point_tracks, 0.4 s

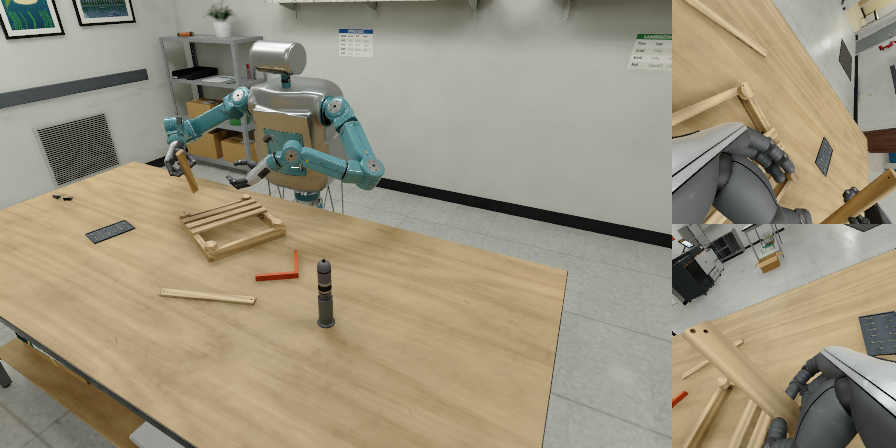R -544 -194 1507, 76 63 -14, -63 68 -36, 13, tips 17 28 106, 17 67 107, 7 45 63. L -355 -184 1421, -88 -18 44, 30 -93 21, 40, tips 15 -19 124, 24 -74 126, 7 -74 125. Base. Camera 761, -2 -87 -49
0: (165.0, 150.9, 1.523)
1: (191.3, 167.8, 1.513)
2: (184.5, 173.5, 1.501)
3: (0.017, 0.028, 0.106)
4: (0.017, 0.067, 0.107)
5: (0.007, 0.045, 0.063)
10: (260.6, 174.7, 1.368)
11: (236.1, 162.5, 1.427)
12: (230.1, 178.1, 1.415)
13: (0.015, -0.019, 0.124)
14: (0.024, -0.074, 0.126)
15: (0.007, -0.074, 0.125)
base: (0.000, 0.000, 0.000)

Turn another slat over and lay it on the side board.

0: (180.7, 154.8, 1.495)
1: (206.7, 164.7, 1.458)
2: (203.4, 169.2, 1.454)
3: (0.018, 0.034, 0.104)
4: (0.018, 0.059, 0.104)
10: (256.2, 173.8, 1.377)
11: (231.8, 161.8, 1.435)
12: (225.9, 177.2, 1.423)
14: (0.024, -0.075, 0.126)
